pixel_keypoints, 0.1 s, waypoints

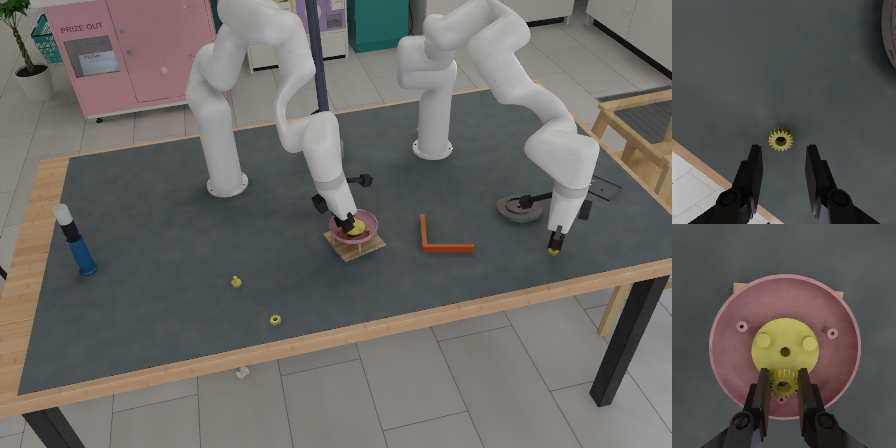R 20 -7 1527, 23 66 71, 54 52 -66, 23. L 559 30 1480, 5 75 66, 44 -61 66, 37. Camera 1082, -6 -75 -66

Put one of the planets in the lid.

R497445502505491496509497506 L729461500
